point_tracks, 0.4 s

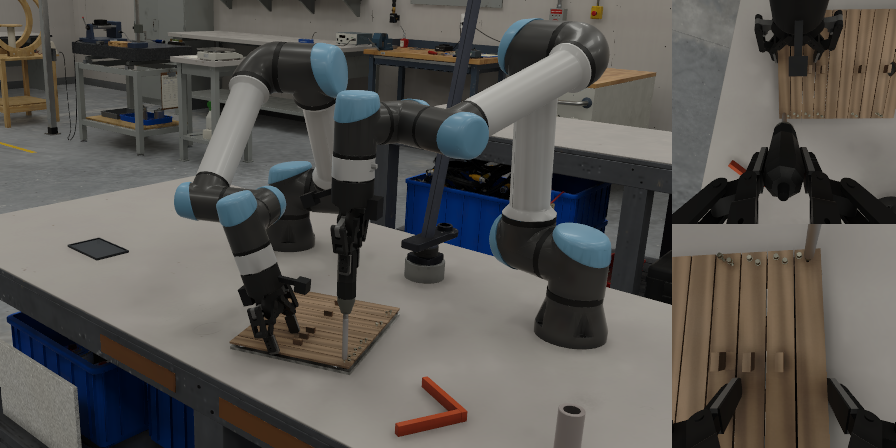R -103 223 1550, 31 93 20, -38 32 -87, 85. L 24 62 1419, -4 96 29, 38 -25 89, 35. Camera 698, 3 -96 -29
0: (262.5, 280.7, 1.525)
1: (294.1, 324.8, 1.595)
2: (270.5, 348.6, 1.504)
10: (351.5, 192.8, 1.384)
11: (353.8, 252.9, 1.443)
12: (342.6, 261.6, 1.394)

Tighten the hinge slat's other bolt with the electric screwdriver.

0: (262.9, 281.9, 1.527)
1: (294.2, 326.2, 1.597)
2: (270.7, 349.8, 1.505)
10: (351.4, 196.0, 1.387)
11: (352.6, 256.7, 1.441)
12: (343.4, 263.9, 1.401)
